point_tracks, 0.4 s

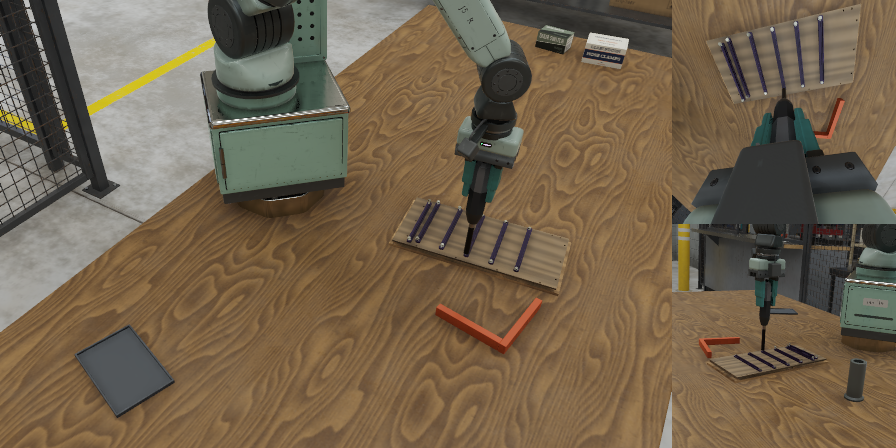R 245 -59 1063, -1 75 66, 91 28 -31, 30. Camera 809, 1 -76 -65
0: (490.3, 128.9, 0.984)
1: (464.0, 184.8, 1.071)
2: (492.6, 192.4, 1.056)

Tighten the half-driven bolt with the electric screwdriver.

0: (489.8, 131.0, 0.987)
1: (472.3, 189.0, 1.069)
2: (483.7, 192.0, 1.063)
